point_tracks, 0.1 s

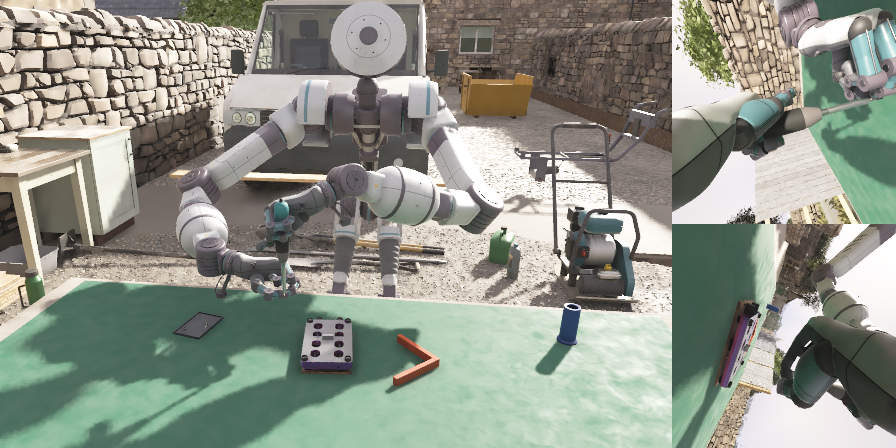R -123 171 1227, 46 43 -78, 89 -25 39, 0, tips 24 49 133, 28 64 135, 9 55 82. L -139 47 1121, -25 67 -70, 97 12 -23, 0, tips 84 -119 98, 30 -39 90, 7 -40 73. Base. Camera 689, 0 -95 -33
0: (266.3, 269.2, 1.321)
1: (280.2, 295.3, 1.224)
2: (287.9, 292.7, 1.231)
3: (0.024, 0.049, 0.133)
4: (0.028, 0.064, 0.135)
5: (0.009, 0.055, 0.082)
10: (288.8, 208.8, 1.205)
11: (276.0, 244.8, 1.118)
12: (267.4, 243.7, 1.123)
13: (0.084, -0.119, 0.098)
14: (0.030, -0.039, 0.090)
15: (0.007, -0.040, 0.073)
base: (0.000, 0.000, 0.000)

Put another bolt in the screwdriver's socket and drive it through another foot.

0: (266.3, 269.1, 1.321)
1: (280.2, 295.1, 1.224)
2: (287.9, 292.6, 1.232)
3: (0.025, 0.053, 0.131)
4: (0.028, 0.063, 0.134)
10: (288.8, 209.8, 1.205)
11: (276.0, 246.1, 1.119)
12: (267.5, 244.9, 1.124)
13: (0.083, -0.118, 0.098)
14: (0.031, -0.039, 0.083)
15: (0.007, -0.045, 0.071)
